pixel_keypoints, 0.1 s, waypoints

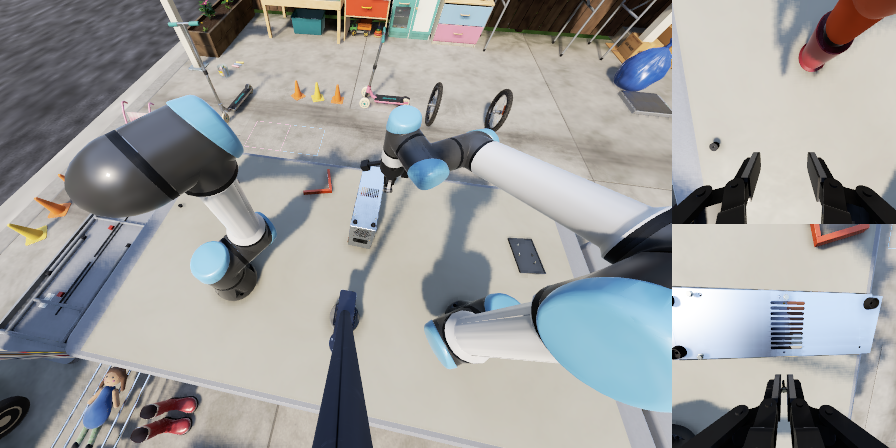R 178 -130 774, 7 39 92, 20 -91 37, 6. L -561 -150 911, 1 49 87, 98 15 -10, 51. Camera 846, 0 -49 -87

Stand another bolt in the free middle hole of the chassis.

R546415534543448532543443526 L321419516349451515333447514
